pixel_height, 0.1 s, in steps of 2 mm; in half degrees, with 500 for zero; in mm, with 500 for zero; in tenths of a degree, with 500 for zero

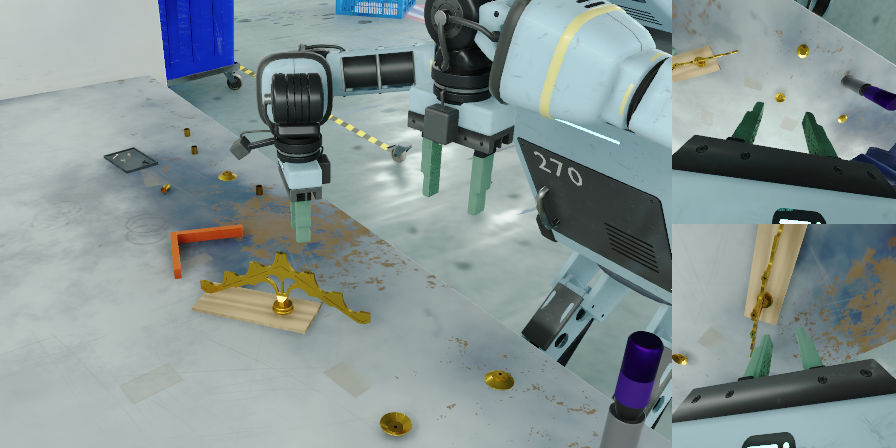R -52 548 986, 0 100 0, -22 0 98, 34. L 138 377 760, 0 100 0, 71 0 -71, 55. Base. Camera 1442, 0 48 88, 100 -1 0

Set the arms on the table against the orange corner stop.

R284226452500529501500 L467232517501484500500
